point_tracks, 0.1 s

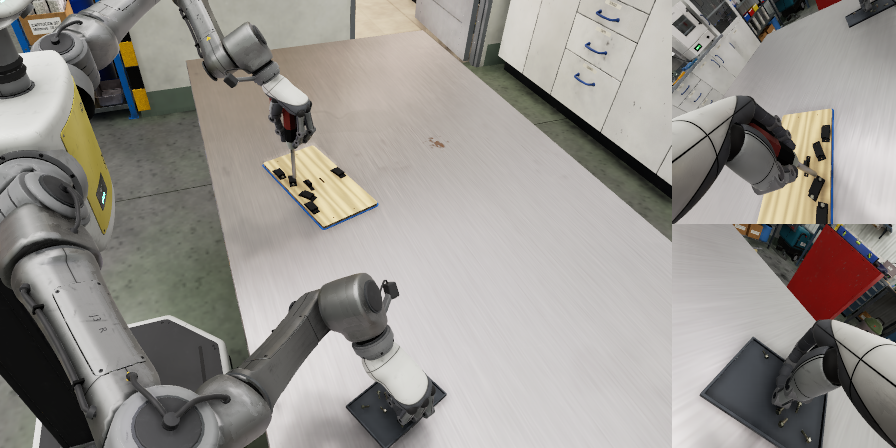R 118 308 834, 3 72 69, 70 48 -52, 0, tips 19 45 122, 20 57 122, 7 48 70, -11 45 62. L -105 -202 1177, -2 73 68, -92 -27 26, 19, tips 15 -30 133, 27 -64 135, 7 -67 134, -11 -46 60. Base. Camera 794, 0 -74 -67
0: (410.5, 368.7, 0.750)
1: (400.2, 401.4, 0.839)
2: (409.4, 409.4, 0.828)
3: (0.019, 0.045, 0.122)
4: (0.020, 0.057, 0.122)
5: (0.007, 0.048, 0.070)
6: (-0.011, 0.045, 0.062)
10: (288.6, 92.4, 1.095)
11: (283.4, 136.4, 1.182)
12: (298.3, 140.1, 1.172)
13: (0.015, -0.030, 0.133)
14: (0.027, -0.064, 0.135)
15: (0.007, -0.067, 0.134)
16: (-0.011, -0.046, 0.060)
base: (0.000, 0.000, 0.000)

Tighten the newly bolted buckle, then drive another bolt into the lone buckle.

0: (410.4, 369.5, 0.752)
1: (399.9, 401.9, 0.840)
2: (409.3, 410.1, 0.829)
3: (0.017, 0.049, 0.120)
4: (0.020, 0.054, 0.122)
6: (-0.011, 0.044, 0.063)
10: (288.6, 92.1, 1.094)
11: (286.2, 136.9, 1.179)
12: (295.4, 139.2, 1.173)
13: (0.005, -0.058, 0.123)
14: (0.024, -0.053, 0.131)
15: (0.006, -0.055, 0.129)
16: (-0.011, -0.045, 0.061)
